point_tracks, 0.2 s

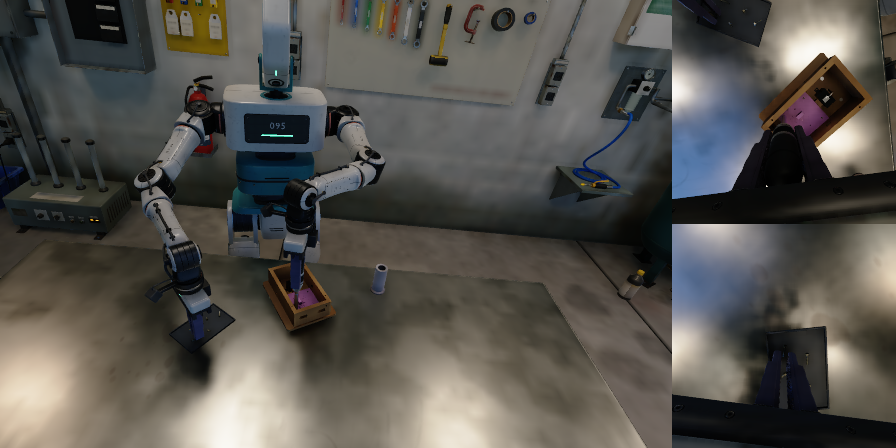R -368 286 997, -9 82 56, -64 -48 60, 9. L -103 147 1006, -8 83 55, 13 -54 83, 34. Base. Camera 855, 9 -83 -56
0: (190.8, 298.7, 0.930)
1: (198.7, 334.4, 0.988)
2: (194.1, 327.2, 1.006)
10: (297.8, 241.8, 0.940)
11: (298.6, 271.3, 1.029)
12: (294.2, 284.6, 0.984)
base: (0.000, 0.000, 0.000)

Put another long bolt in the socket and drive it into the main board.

0: (190.7, 298.6, 0.930)
1: (198.6, 334.4, 0.988)
2: (194.0, 327.1, 1.006)
10: (298.2, 242.1, 0.938)
11: (298.4, 272.5, 1.023)
12: (294.8, 283.5, 0.986)
